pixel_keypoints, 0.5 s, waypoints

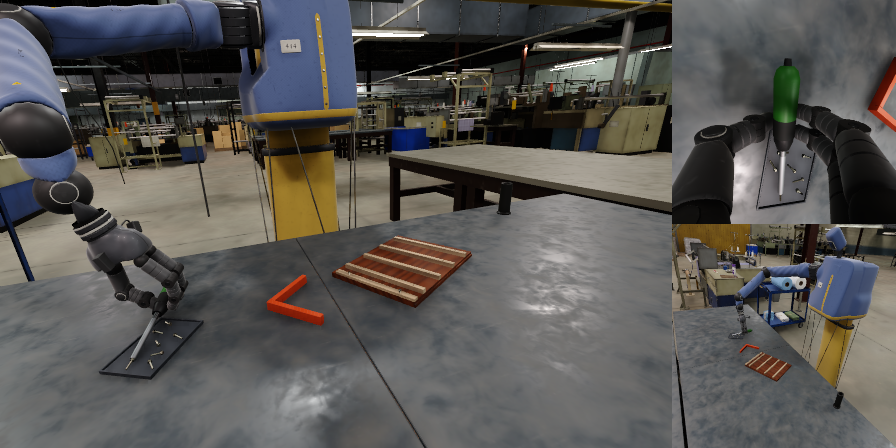R -353 155 653, 37 80 48, 93 -33 -16, 21, tips 0 -22 176, 15 21 178, -15 21 177. Base. Camera 374, -6 -95 -31

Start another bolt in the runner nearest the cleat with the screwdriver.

R289547492324615490334610493t500525489i500481493m500481492
